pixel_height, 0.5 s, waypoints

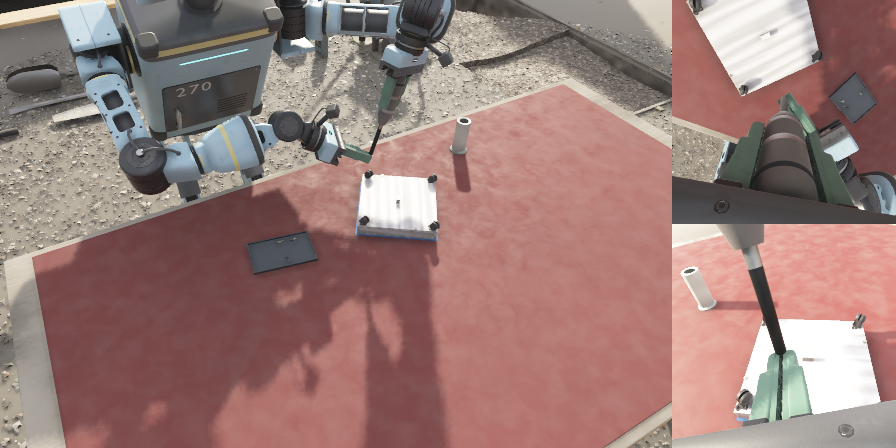R 74 764 1017, 88 46 7, 14 -11 -98, 2. L 123 628 1039, -26 95 -15, -61 -28 -74, 36. Base. Camera 909, 0 70 72, 100 -1 0

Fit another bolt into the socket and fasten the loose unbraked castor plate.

R364157142501500499498 L388102280500499500464 B500500500
